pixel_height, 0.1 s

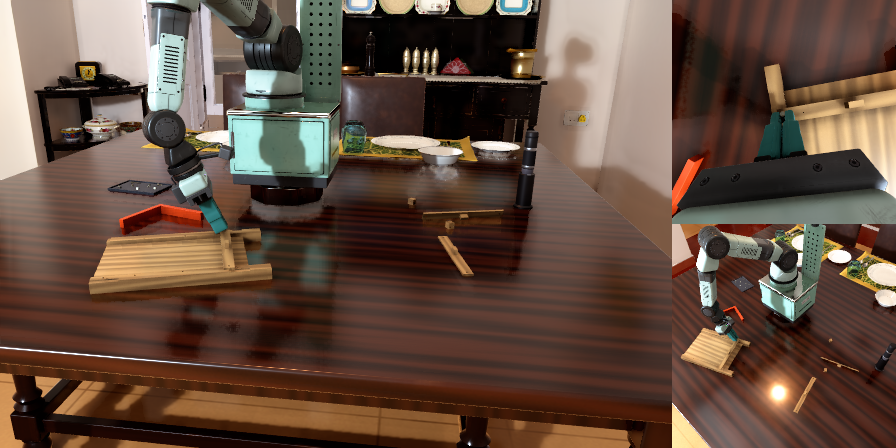R -238 387 1103, 41 91 10, 22 0 -98, 6. Camera 429, 0 33 94, 100 -1 0

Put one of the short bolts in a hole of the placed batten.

R218224040500500500494
